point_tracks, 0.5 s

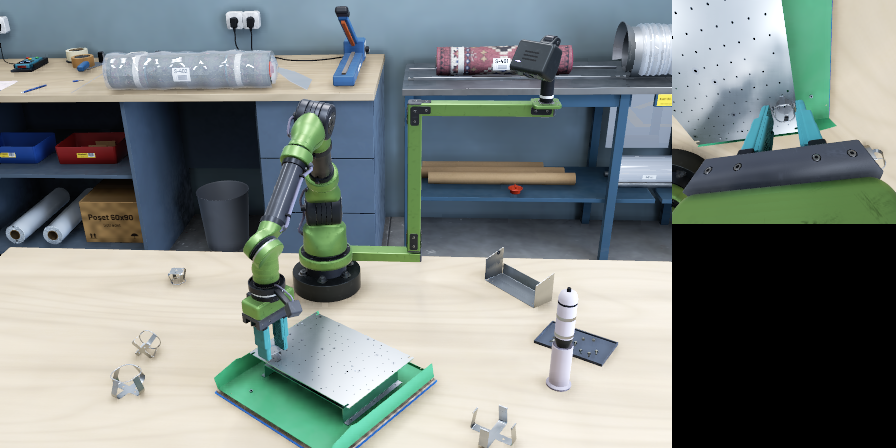R -123 240 1401, 4 90 44, -67 35 -65, 33. Camera 907, -4 -90 -42
0: (266.8, 293.7, 1.348)
1: (281.5, 339.9, 1.419)
2: (261.7, 352.6, 1.384)

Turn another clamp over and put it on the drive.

0: (255.3, 271.8, 1.334)
1: (271.9, 319.0, 1.407)
2: (249.1, 332.5, 1.368)
